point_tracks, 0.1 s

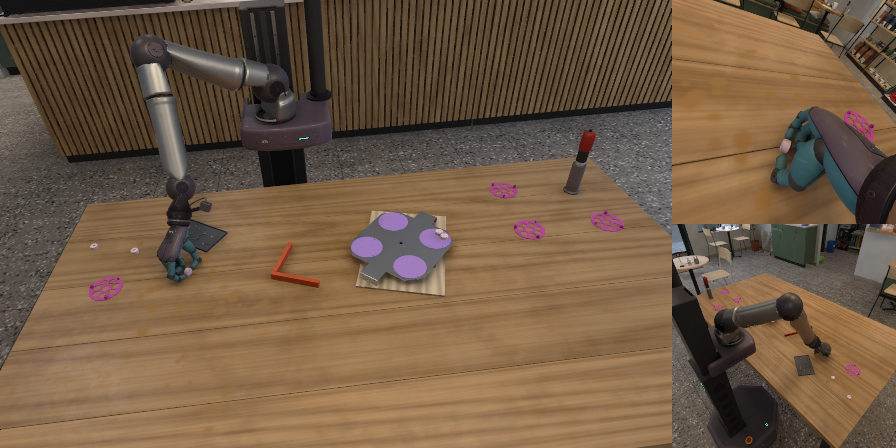R -397 138 1265, 28 82 50, -47 57 -67, 15, tips 17 26 106, 17 68 108, 7 44 73, -10 40 65, -22 39 59. Base. Camera 877, -4 -78 -62
0: (168.4, 238.4, 1.204)
1: (193.0, 269.7, 1.277)
2: (184.2, 278.1, 1.253)
3: (0.017, 0.026, 0.106)
4: (0.017, 0.068, 0.108)
5: (0.007, 0.044, 0.073)
6: (-0.010, 0.040, 0.065)
7: (-0.022, 0.039, 0.059)
base: (0.000, 0.000, 0.000)

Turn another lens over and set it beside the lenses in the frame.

0: (174.7, 239.7, 1.192)
1: (192.0, 269.6, 1.276)
2: (183.1, 278.0, 1.252)
3: (0.017, 0.026, 0.107)
5: (0.007, 0.044, 0.074)
6: (-0.010, 0.040, 0.066)
7: (-0.022, 0.040, 0.059)
